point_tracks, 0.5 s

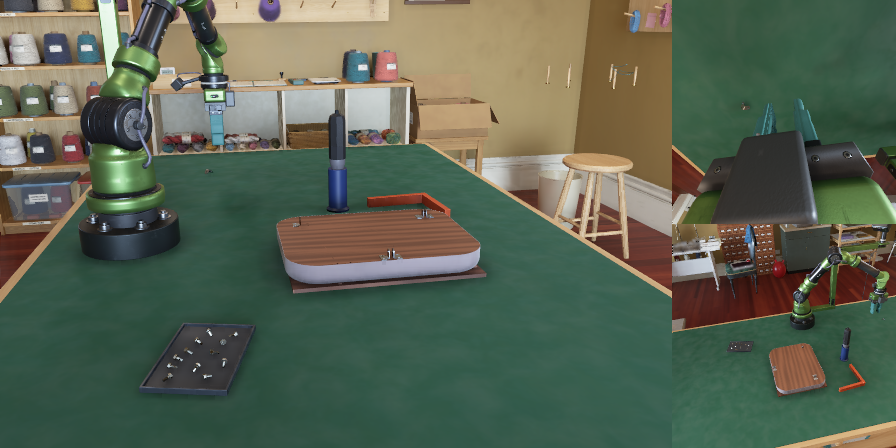R -289 -208 1489, 1 95 31, 17 30 -94, 28. Camera 375, -1 -95 -32
0: (213.5, 87.7, 1.452)
1: (217.1, 136.1, 1.511)
2: (216.9, 139.5, 1.467)

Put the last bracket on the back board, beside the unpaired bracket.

0: (209.5, 95.7, 1.535)
1: (213.1, 141.1, 1.595)
2: (212.9, 144.6, 1.550)
